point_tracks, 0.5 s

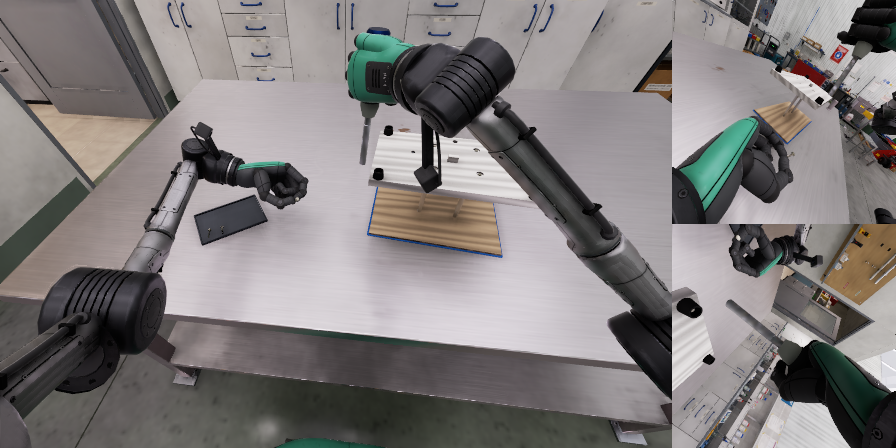R 77 -230 441, 33 -56 76, -94 -14 30, 0, tips 35 64 103, 20 39 67, 6 37 67, -9 33 62, -22 32 59. L -75 -39 570, 62 77 -18, -75 51 -42, 0, tips 18 -40 106, 19 -53 107, 7 -45 63, -10 -43 56, -22 -41 51. Base. Head 7 39. Camera 491, -2 -66 -75
0: (365.9, 89.6, 0.350)
1: (391.8, 72.9, 0.438)
2: (378.7, 73.1, 0.444)
3: (0.035, 0.064, 0.103)
4: (0.020, 0.039, 0.067)
5: (0.006, 0.037, 0.067)
6: (-0.009, 0.033, 0.062)
7: (-0.022, 0.032, 0.059)
10: (262.1, 159.2, 0.591)
11: (292.8, 205.7, 0.566)
12: (300.9, 200.9, 0.574)
13: (0.018, -0.040, 0.106)
14: (0.019, -0.053, 0.107)
15: (0.007, -0.045, 0.063)
16: (-0.010, -0.043, 0.056)
17: (-0.022, -0.041, 0.051)
base: (0.000, 0.000, 0.000)
head: (0.114, 0.681)

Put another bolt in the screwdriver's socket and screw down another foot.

0: (333.5, 97.6, 0.360)
1: (389.2, 91.3, 0.435)
2: (378.1, 89.0, 0.445)
3: (0.034, 0.065, 0.103)
4: (0.021, 0.046, 0.055)
5: (0.005, 0.045, 0.061)
6: (-0.010, 0.043, 0.058)
7: (-0.022, 0.042, 0.048)
10: (279.9, 168.4, 0.588)
11: (317.3, 202.8, 0.536)
12: (324.9, 198.0, 0.546)
13: (0.018, -0.044, 0.103)
14: (0.019, -0.048, 0.105)
17: (-0.021, -0.041, 0.051)
